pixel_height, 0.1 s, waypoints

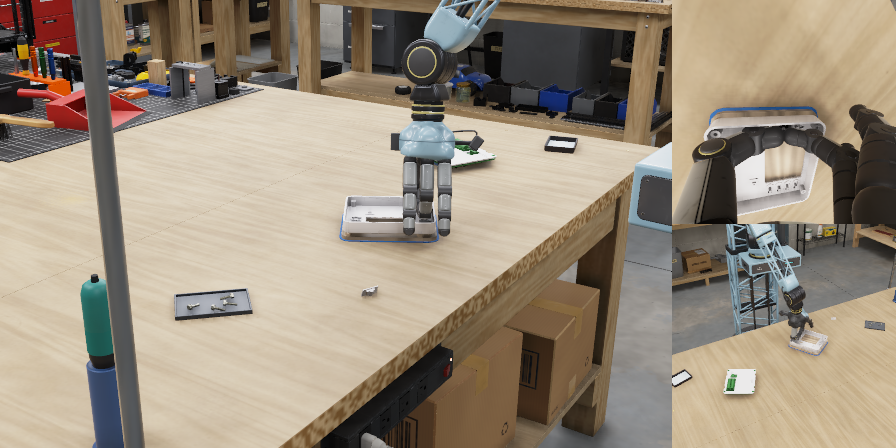R 157 576 1511, -3 98 -22, -4 -22 -98, 0, tips 0 -12 158, 30 94 176, 0 9 161, -30 95 176. Camera 602, 0 36 93, 100 1 0

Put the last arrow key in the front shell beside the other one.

R423215026500500501500t500503497i500500500m500494496r500500500
